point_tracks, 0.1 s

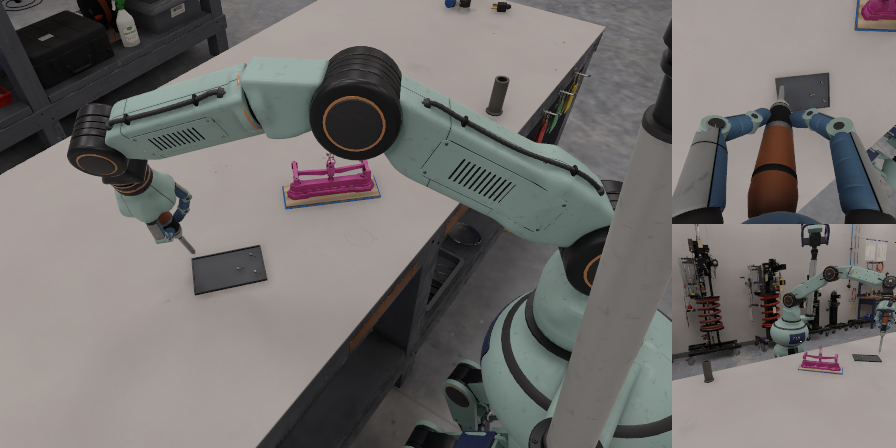R -295 -3 895, 6 43 90, 94 28 -20, 22, tips 0 -25 145, 14 7 144, -15 7 144. Base. Camera 836, -1 -69 -73
0: (141.4, 188.4, 0.787)
1: (158.5, 218.2, 0.899)
2: (179.2, 224.9, 0.891)
3: (0.000, -0.025, 0.145)
4: (0.014, 0.007, 0.144)
5: (-0.015, 0.007, 0.144)
base: (0.000, 0.000, 0.000)

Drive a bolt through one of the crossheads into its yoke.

0: (151.9, 161.2, 0.814)
1: (167.4, 204.5, 0.915)
2: (178.6, 210.6, 0.906)
3: (-0.001, 0.006, 0.127)
4: (-0.005, -0.011, 0.128)
5: (0.010, -0.017, 0.121)
